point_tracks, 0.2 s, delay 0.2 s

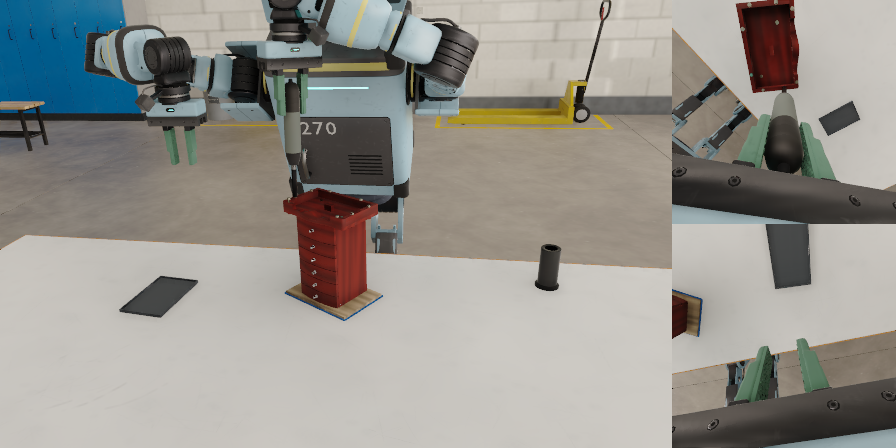R -321 -138 1153, 5 92 38, -98 -3 19, 29. L -84 -220 1037, 0 93 36, -88 18 -45, 32. Base. Camera 575, -4 -92 -38
0: (173.7, 100.1, 1.107)
1: (193.6, 157.6, 1.149)
2: (171.9, 157.4, 1.158)
10: (288.4, 40.2, 0.994)
11: (277.9, 108.0, 1.025)
12: (302.8, 105.8, 1.049)
base: (0.000, 0.000, 0.000)

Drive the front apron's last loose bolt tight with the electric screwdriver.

0: (173.5, 100.3, 1.107)
1: (193.4, 157.8, 1.148)
2: (171.7, 157.6, 1.158)
10: (285.8, 26.3, 0.973)
11: (277.9, 95.8, 1.007)
12: (298.5, 94.1, 1.026)
